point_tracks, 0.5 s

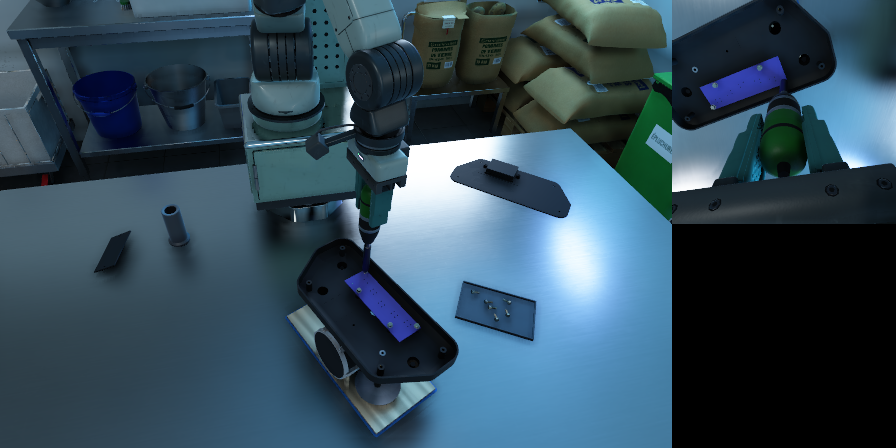R 56 -23 721, -2 72 69, -42 -63 65, 36. Camera 1517, 2 -72 -69
0: (376.5, 144.1, 0.638)
1: (378.9, 219.3, 0.703)
2: (362.4, 197.5, 0.740)

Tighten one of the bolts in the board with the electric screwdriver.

0: (381.7, 131.3, 0.626)
1: (381.7, 207.1, 0.695)
2: (367.7, 189.3, 0.724)
